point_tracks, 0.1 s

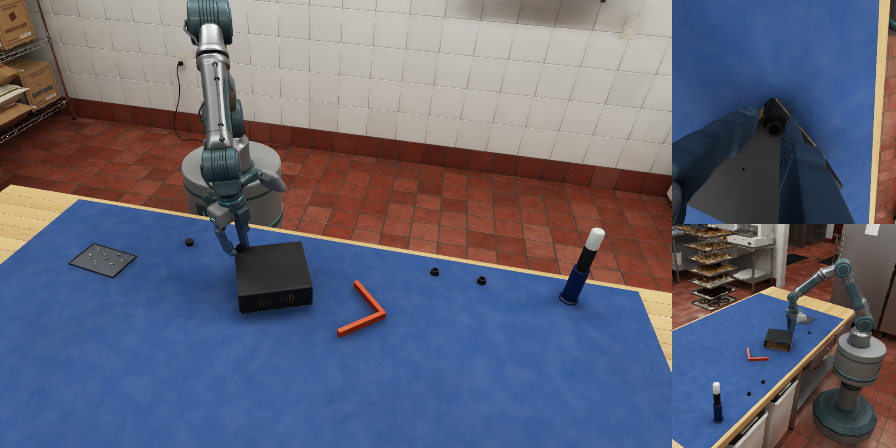R -244 50 1264, 6 74 67, 67 -52 52, 29. Base. Camera 884, 3 -81 -59
0: (232.3, 207.0, 1.184)
1: (234.1, 247.2, 1.251)
2: (248.6, 237.1, 1.277)
base: (0.000, 0.000, 0.000)

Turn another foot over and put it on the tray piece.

0: (232.2, 203.8, 1.180)
1: (233.8, 244.5, 1.247)
2: (248.7, 234.2, 1.273)
